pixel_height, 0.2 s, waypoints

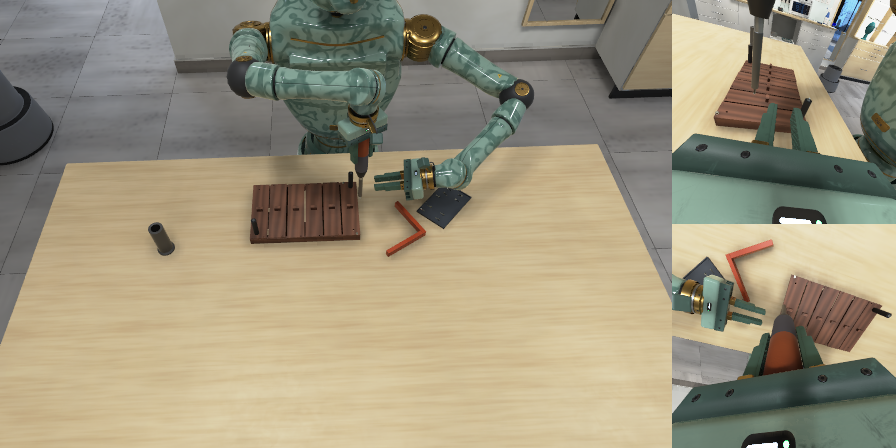R 51 919 858, 0 100 -1, -85 0 -53, 34. L 105 1081 902, -97 23 6, 6 0 100, 20. Base. Camera 1190, -1 82 58, 100 1 0

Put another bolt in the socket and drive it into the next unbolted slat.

R349168254500500500466 L366195089499500474500 B500500500
